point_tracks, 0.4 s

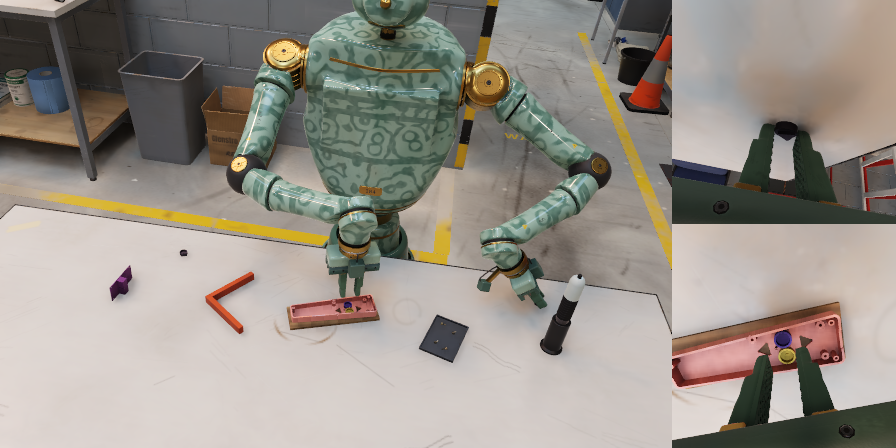R 31 150 1307, -5 80 60, 98 -7 18, 23. L 487 179 1385, 60 65 46, 5 -61 79, 19. Base. Camera 1739, 5 -79 -61
0: (352.7, 248.4, 1.235)
1: (339.6, 290.2, 1.303)
2: (358.0, 288.4, 1.311)
10: (515.6, 267.2, 1.330)
11: (536.8, 292.2, 1.401)
12: (540.6, 303.7, 1.370)
base: (0.000, 0.000, 0.000)

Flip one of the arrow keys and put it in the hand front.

0: (351.8, 248.0, 1.234)
1: (338.3, 289.7, 1.303)
2: (358.6, 287.9, 1.310)
10: (515.8, 266.3, 1.328)
11: (537.2, 292.0, 1.397)
12: (540.6, 302.4, 1.370)
